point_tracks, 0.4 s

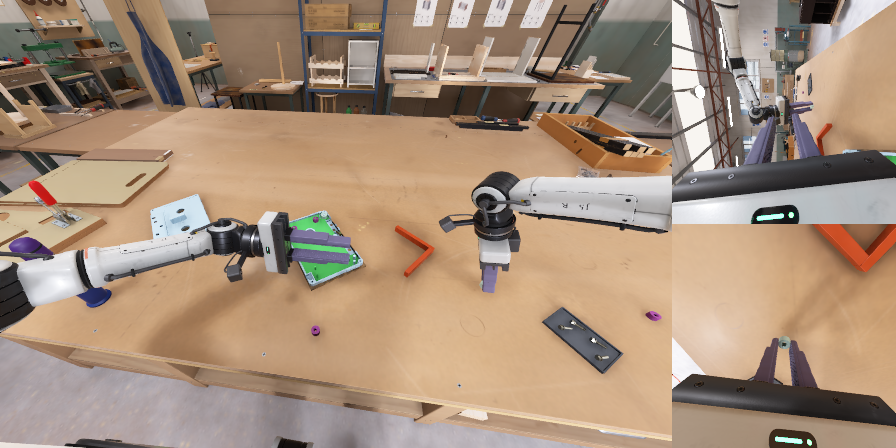R 373 144 550, 31 78 54, 38 -63 68, 21. L 16 54 457, 99 9 -9, -3 84 55, 32. Base. Camera 516, 0 -73 -68
0: (490.1, 246.2, 0.485)
1: (487.7, 288.3, 0.537)
2: (486.4, 275.0, 0.564)
10: (285.9, 243.5, 0.468)
11: (342.4, 259.0, 0.472)
12: (343.6, 239.5, 0.443)
base: (0.000, 0.000, 0.000)

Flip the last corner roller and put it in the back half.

0: (497.8, 234.7, 0.454)
1: (485.5, 279.6, 0.512)
2: (484.1, 267.8, 0.537)
